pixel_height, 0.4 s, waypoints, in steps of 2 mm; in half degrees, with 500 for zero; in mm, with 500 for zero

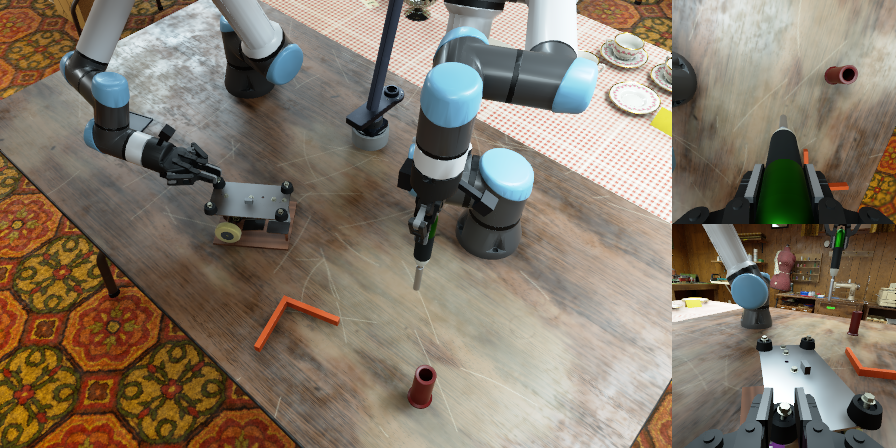R -293 971 929, 94 14 -31, -31 -6 -95, 18. L 148 757 605, 0 100 0, -46 0 -89, 31. Camera 1859, 0 78 63, 100 0 0

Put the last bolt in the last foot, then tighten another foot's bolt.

R203161459500500500501 L394202556500500500470
